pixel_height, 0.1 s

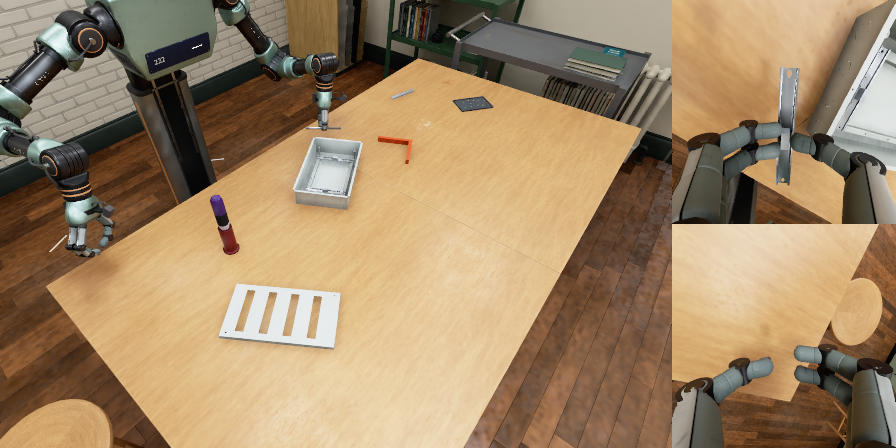R -600 740 621, 2 95 -31, -18 -30 -94, 20, tips 0 -19 129, 12 18 131, -12 18 131. L -54 809 1278, -5 99 -15, 8 -15 -99, 8, tips 0 15 129, 12 -10 131, -12 -10 131. Base. Camera 877, -1 72 69, 100 1 0

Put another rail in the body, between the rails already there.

R098249137t500501500i500500500m500500500 L327131079497490503492t500495497i500504498m500504498 B500500500
